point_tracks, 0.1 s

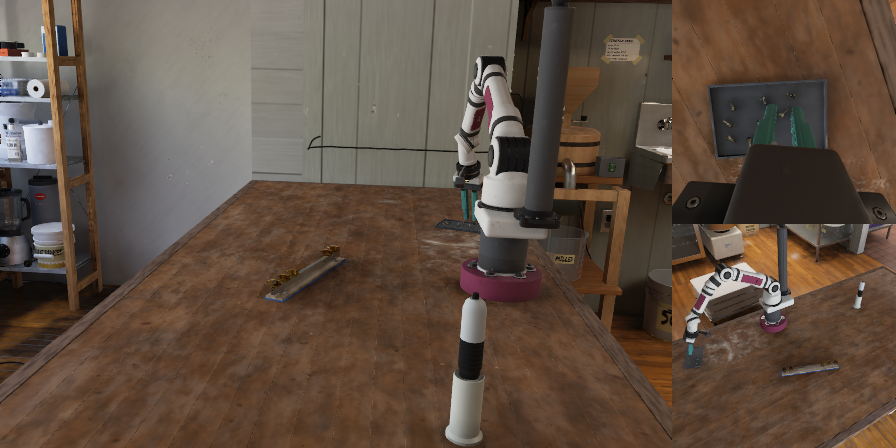R 403 -24 1853, 15 86 49, 83 16 -53, 16. Camera 470, 2 -97 -25
0: (468.0, 178.9, 1.794)
1: (464.1, 213.9, 1.862)
2: (475.5, 215.7, 1.843)

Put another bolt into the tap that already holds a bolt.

0: (464.2, 179.0, 1.802)
1: (465.6, 214.0, 1.868)
2: (474.9, 216.3, 1.840)
